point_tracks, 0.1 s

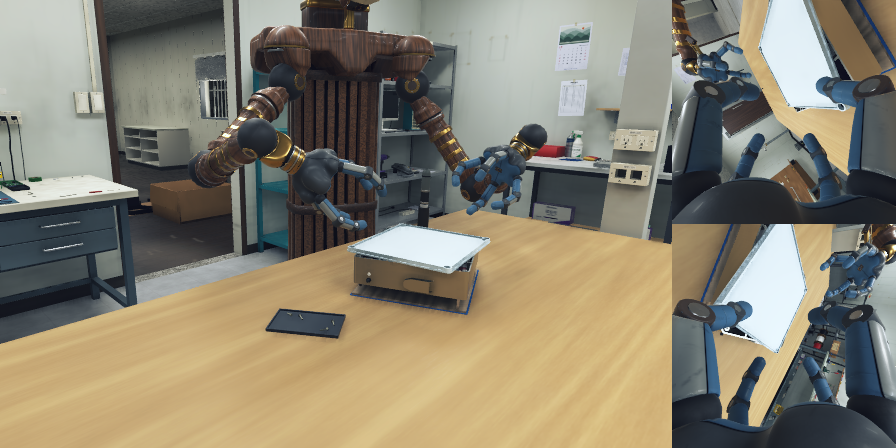R 61 -48 1055, 80 46 40, 59 -42 -69, 111, tips 0 -71 179, 58 0 179, 0 60 179, -58 0 179. L 373 -84 1213, -70 59 -41, 6 62 78, 112, tips 0 71 179, 59 0 179, 0 -60 179, -60 0 179. Base. Camera 1198, 1 -97 -25
0: (319.6, 176.4, 1.008)
1: (344.6, 214.5, 1.100)
2: (380.1, 189.0, 1.010)
3: (0.000, -0.071, 0.179)
4: (0.058, 0.000, 0.179)
5: (0.000, 0.060, 0.179)
6: (-0.058, 0.000, 0.179)
10: (500.3, 166.9, 1.262)
11: (471.2, 207.2, 1.265)
12: (480.1, 173.8, 1.161)
13: (0.000, 0.071, 0.179)
14: (0.059, 0.000, 0.179)
15: (0.000, -0.060, 0.179)
16: (-0.060, 0.000, 0.179)
base: (0.000, 0.000, 0.000)

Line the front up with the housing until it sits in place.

0: (330.3, 171.2, 0.999)
1: (352.2, 209.1, 1.090)
2: (384.8, 196.0, 1.008)
3: (0.000, -0.058, 0.179)
4: (0.053, 0.000, 0.179)
5: (0.000, 0.051, 0.179)
6: (-0.053, 0.000, 0.179)
10: (491.2, 161.8, 1.263)
11: (465.4, 202.4, 1.267)
12: (474.3, 178.8, 1.170)
13: (0.000, 0.059, 0.179)
14: (0.051, 0.000, 0.179)
15: (0.000, -0.052, 0.179)
16: (-0.052, 0.000, 0.179)
